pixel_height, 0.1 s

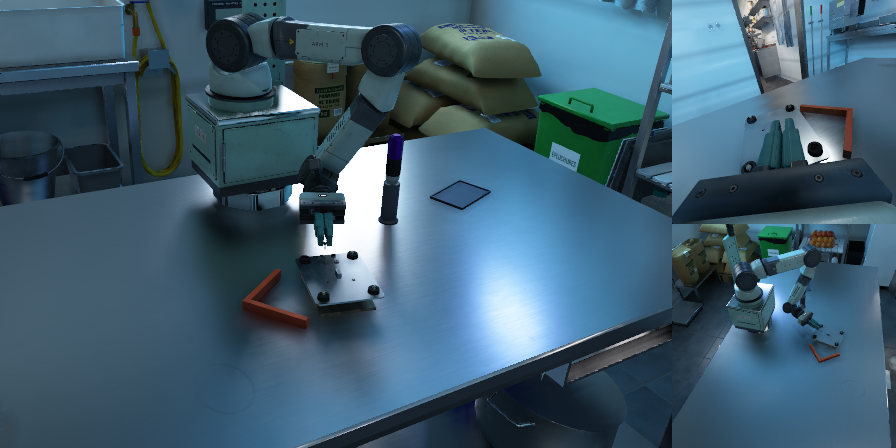R 15 662 1209, 9 17 -98, -100 0 -9, 6. Camera 749, 3 46 89, 100 -6 0

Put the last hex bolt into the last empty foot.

R324238085500500500494
